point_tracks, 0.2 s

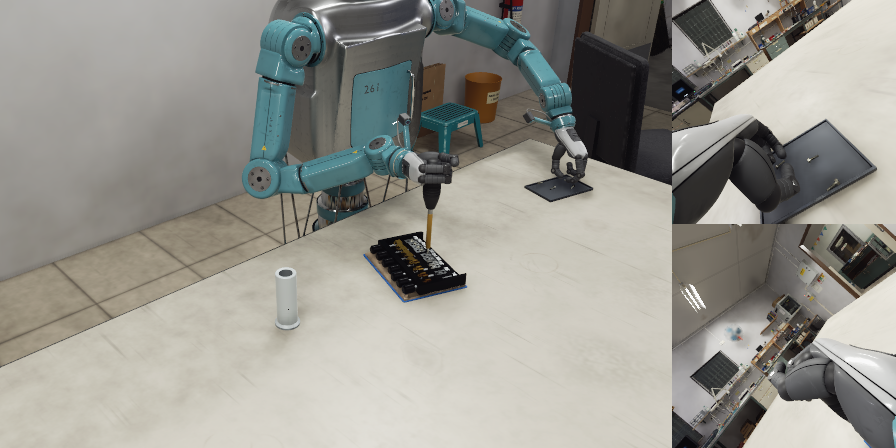R 253 -105 1434, 95 8 -31, -32 42 -85, 0, tips 36 63 103, 20 34 72, 5 33 71. L 591 -109 1879, -13 92 37, -55 -38 74, 3, tips 18 -34 106, 18 -60 108, 6 -44 74. Base. Camera 823, 0 -88 -48
0: (403.8, 166.5, 1.472)
1: (463.9, 168.0, 1.442)
2: (462.2, 171.6, 1.425)
3: (0.036, 0.063, 0.103)
4: (0.020, 0.034, 0.072)
5: (0.005, 0.033, 0.071)
10: (575.1, 136.0, 1.835)
11: (559.8, 179.2, 1.888)
12: (566.9, 182.2, 1.871)
13: (0.018, -0.034, 0.106)
14: (0.018, -0.060, 0.108)
15: (0.006, -0.044, 0.074)
base: (0.000, 0.000, 0.000)

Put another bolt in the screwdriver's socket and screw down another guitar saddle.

0: (404.2, 167.6, 1.473)
1: (464.3, 169.5, 1.444)
2: (462.6, 173.1, 1.427)
3: (0.034, 0.065, 0.101)
4: (0.022, 0.044, 0.056)
5: (0.006, 0.044, 0.056)
10: (575.0, 136.0, 1.835)
11: (559.7, 179.2, 1.888)
12: (566.9, 182.2, 1.871)
14: (0.018, -0.061, 0.108)
15: (0.007, -0.044, 0.075)
